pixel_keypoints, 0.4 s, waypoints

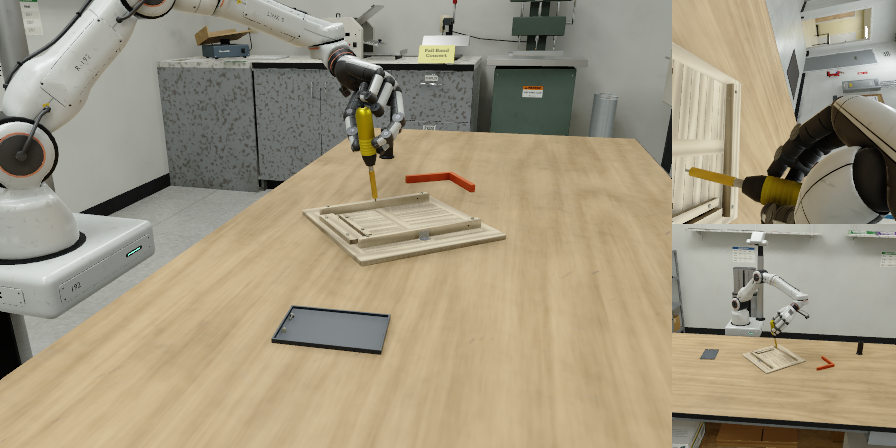R 64 -163 1129, -18 91 -38, 92 2 -38, 25, tips 22 44 176, 34 91 178, 9 89 178, -14 61 79, -32 60 72. Base. Camera 1167, -1 -94 -34

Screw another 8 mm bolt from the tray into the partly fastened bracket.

R541313574531373555545373566t503533488i497483495m499482492r500500500l501500500 B500500500
